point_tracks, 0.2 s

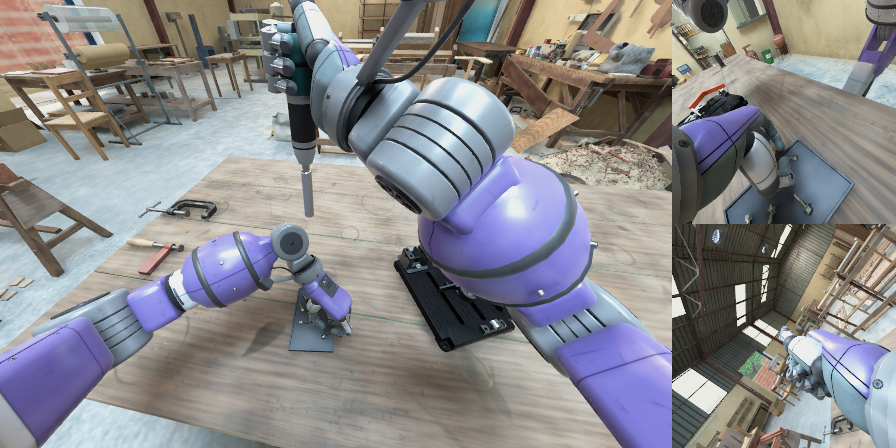R -99 -180 217, -97 -24 3, 20 -73 65, 0, tips 54 100 78, 22 35 61, 5 32 59, -11 29 56. L -17 233 490, -8 85 52, -92 -27 29, 4, tips 18 -33 106, 18 -61 108, 6 -43 74, -10 -40 66. Base. Head 10 42. Camera 515, 0 -74 -67
0: (352.9, 64.3, 0.213)
1: (227.1, 38.6, 0.210)
2: (237.4, 34.7, 0.223)
3: (0.054, 0.100, 0.078)
4: (0.022, 0.035, 0.061)
5: (0.005, 0.032, 0.059)
6: (-0.011, 0.029, 0.056)
10: (331.0, 291.6, 0.427)
11: (322.1, 327.4, 0.493)
12: (332.1, 331.9, 0.486)
13: (0.018, -0.033, 0.106)
14: (0.018, -0.061, 0.108)
15: (0.006, -0.043, 0.074)
16: (-0.010, -0.040, 0.066)
base: (0.000, 0.000, 0.000)
head: (0.178, 0.734)

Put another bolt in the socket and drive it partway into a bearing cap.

0: (353.1, 63.1, 0.213)
1: (227.1, 38.2, 0.210)
2: (237.4, 34.3, 0.223)
4: (0.022, 0.038, 0.060)
5: (0.005, 0.036, 0.056)
6: (-0.011, 0.032, 0.053)
10: (330.7, 295.6, 0.431)
11: (321.8, 330.4, 0.497)
12: (331.6, 335.1, 0.490)
13: (0.017, -0.033, 0.106)
15: (0.006, -0.043, 0.073)
